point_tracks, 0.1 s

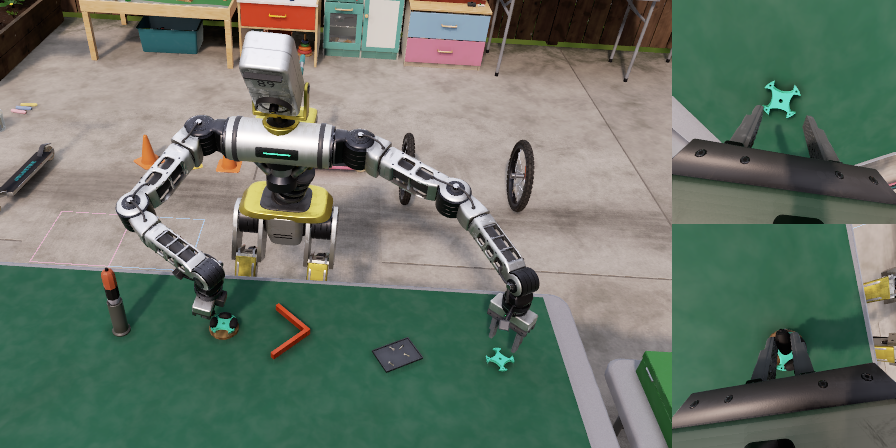R -340 229 1632, -18 53 83, 21 -80 56, 20. L 436 302 1595, -5 78 62, -71 -46 53, 56. Base. Camera 1286, 5 -78 -62
0: (207.4, 289.4, 1.532)
1: (204.8, 315.9, 1.621)
2: (209.7, 302.7, 1.643)
10: (513.3, 306.9, 1.520)
11: (490.4, 331.0, 1.615)
12: (515.7, 347.5, 1.575)
base: (0.000, 0.000, 0.000)

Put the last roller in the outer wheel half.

0: (217.1, 297.7, 1.525)
1: (214.8, 322.6, 1.616)
2: (217.8, 310.5, 1.635)
10: (513.3, 306.9, 1.520)
11: (490.4, 330.9, 1.615)
12: (515.6, 347.4, 1.575)
